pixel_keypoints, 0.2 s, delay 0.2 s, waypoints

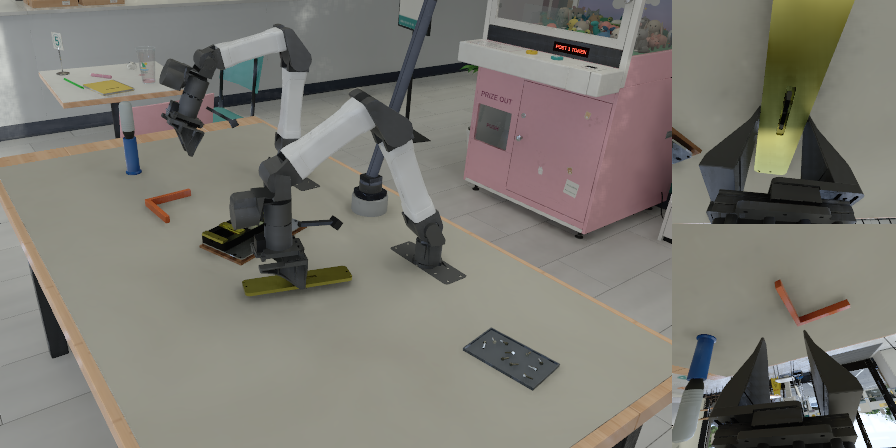R -406 -205 1672, -40 90 19, 44 37 -82, 48. L -80 117 1309, -2 89 46, 31 44 -84, 54. Camera 723, 3 -89 -45

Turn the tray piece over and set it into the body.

R380330485355389459367390460 L460469500452552505441527494
